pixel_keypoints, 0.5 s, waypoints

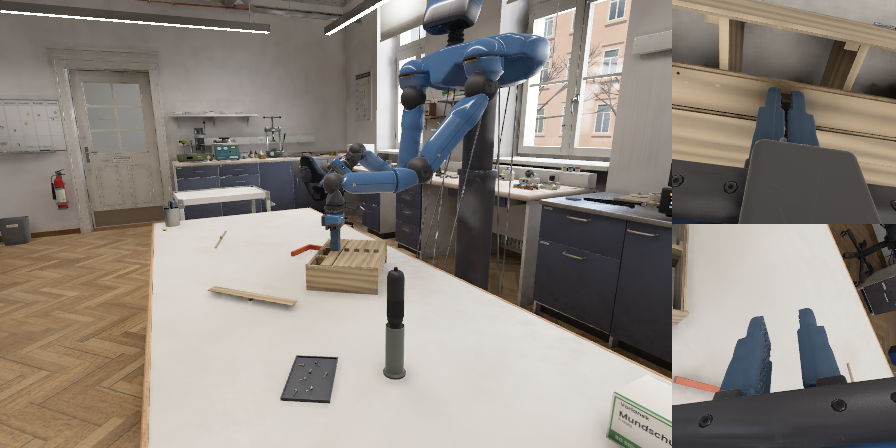R -45 -149 1571, -61 69 -39, -71 -69 -12, 26. L -1 81 1393, 2 97 23, 21 -23 95, 7. Base. Camera 501, -2 -97 -23

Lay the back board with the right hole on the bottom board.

R506414500 L499483499501532496499534503 B500500500
